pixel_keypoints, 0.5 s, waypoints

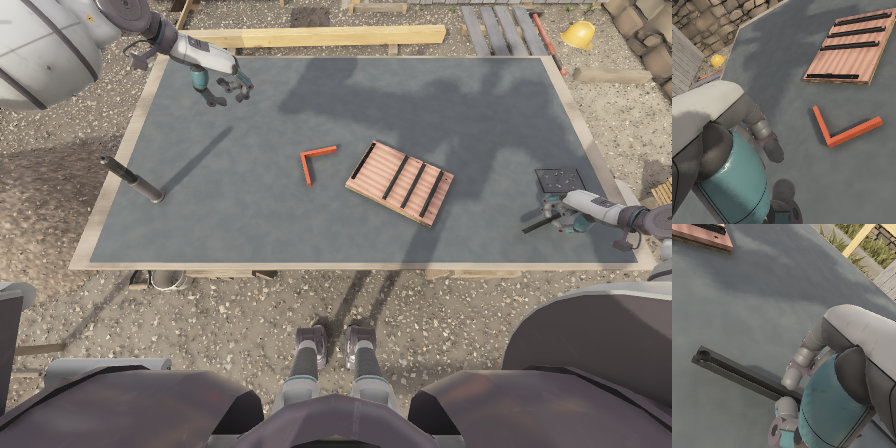R 665 -14 749, -1 34 94, -33 -89 32, 1, tips 24 43 133, 27 73 135, 9 56 79. L -281 -329 650, 0 38 93, -94 32 -13, 10, tips 24 -36 134, 26 -80 135, 8 -54 93. Base. Head 0 68. Camera 724, 0 -38 -93

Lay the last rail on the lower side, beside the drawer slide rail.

R687424485659459489655454484t500505499i501496498m500500500 L375250501t500501500i500500500m500500500 B500500500
